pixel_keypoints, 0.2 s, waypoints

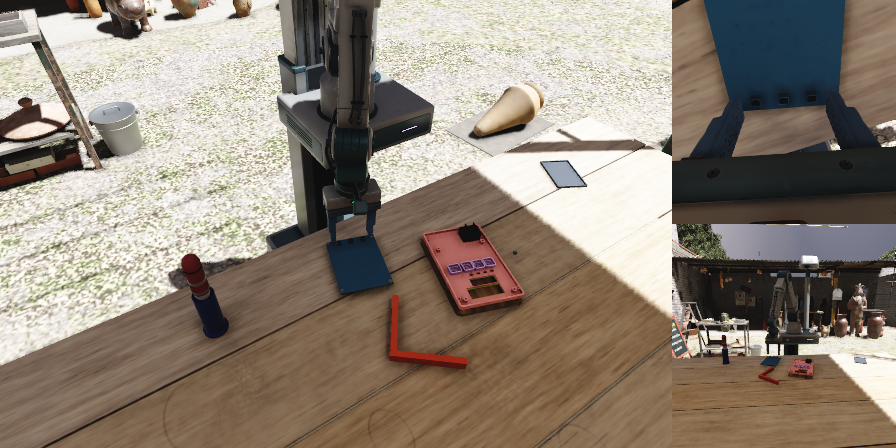R 33 17 900, 2 72 69, -97 17 -16, 72. Base. Camera 688, -2 -72 -69

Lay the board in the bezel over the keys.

R515457516534513514494524515 B500500501
